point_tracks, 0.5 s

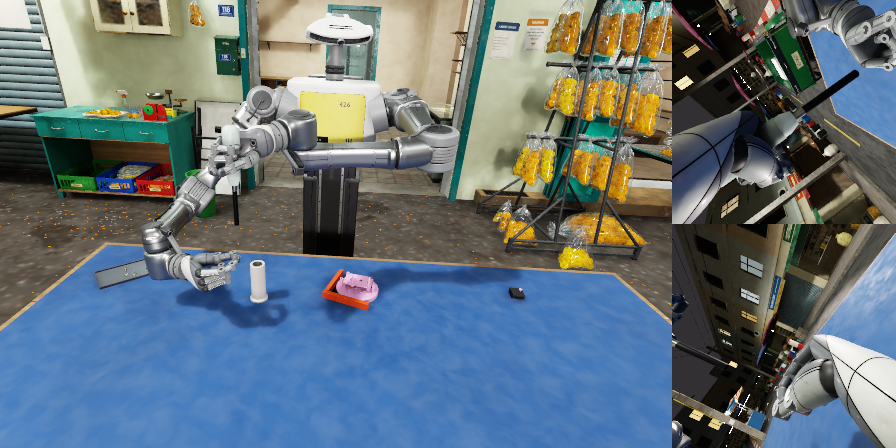R -224 83 850, 97 -25 8, 19 45 -87, 0, tips 19 45 122, 20 56 123, 7 48 68, -11 46 60. L -214 -100 694, -12 51 -85, 99 1 -14, 0, tips 19 -51 133, 17 -65 134, 7 -41 79, -10 -36 73. Base. Camera 628, 5 -90 -43
0: (185.8, 272.6, 0.841)
1: (237.8, 256.9, 0.859)
2: (237.4, 261.6, 0.841)
3: (0.019, 0.045, 0.122)
4: (0.020, 0.056, 0.123)
5: (0.007, 0.048, 0.068)
6: (-0.011, 0.046, 0.060)
10: (243.0, 148.2, 0.797)
11: (226.7, 169.6, 0.693)
12: (216.6, 169.7, 0.696)
13: (0.019, -0.051, 0.133)
14: (0.017, -0.065, 0.134)
15: (0.007, -0.041, 0.079)
16: (-0.010, -0.036, 0.073)
base: (0.000, 0.000, 0.000)

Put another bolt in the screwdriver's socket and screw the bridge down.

0: (187.4, 272.5, 0.851)
1: (238.3, 257.2, 0.860)
2: (237.1, 261.6, 0.841)
3: (0.019, 0.049, 0.120)
4: (0.021, 0.053, 0.121)
10: (242.9, 151.3, 0.799)
11: (227.2, 173.3, 0.696)
12: (217.2, 173.4, 0.699)
13: (0.019, -0.054, 0.132)
14: (0.017, -0.063, 0.133)
15: (0.007, -0.043, 0.074)
16: (-0.010, -0.041, 0.066)
